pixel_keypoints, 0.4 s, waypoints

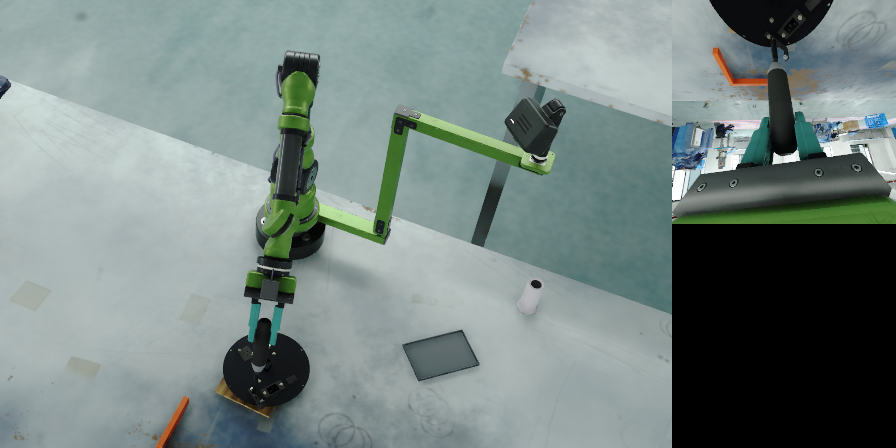R -142 217 1677, -16 99 3, 99 16 4, 31. Camera 2383, 9 -66 -75

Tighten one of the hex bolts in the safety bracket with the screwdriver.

R435579503420668504431671503
